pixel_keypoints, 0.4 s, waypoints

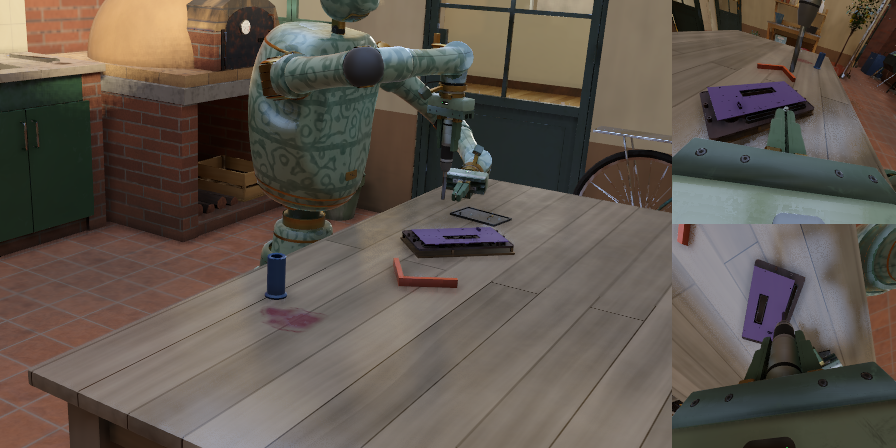R 279 -198 2087, -5 95 30, -70 -25 67, 31. L 324 -75 2242, -40 46 -79, -92 -16 37, 2. Base. Camera 692, 5 -95 -30

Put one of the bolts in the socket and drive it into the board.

R624302531628372536613370526 L631430500616456499621457501 B500500500
